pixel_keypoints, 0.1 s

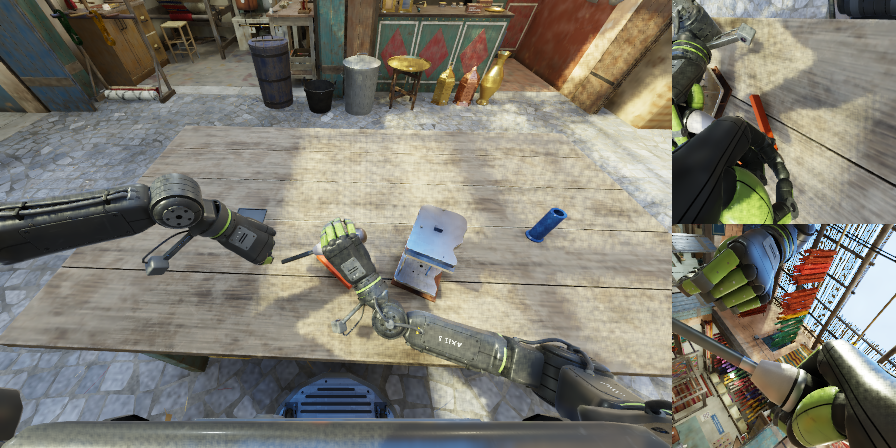R -15 11 541, -25 -64 72, -54 -52 -65, 0, tips 15 42 123, 21 49 125, 4 43 122, -12 47 121, -27 46 108. L -179 60 550, -12 13 98, -85 -52 -3, 0, tips 18 -39 106, 19 -52 108, 7 -45 63, -10 -43 56, -22 -41 51. Base. Head 0 50. Camera 583, 0 -64 -77

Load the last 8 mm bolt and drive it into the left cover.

R507567499495509499490502499t505524489i497477487m500498499l498499500 L407543495419536499426543498t501496498i501505497m500500500r500500500l500500501 B500500500
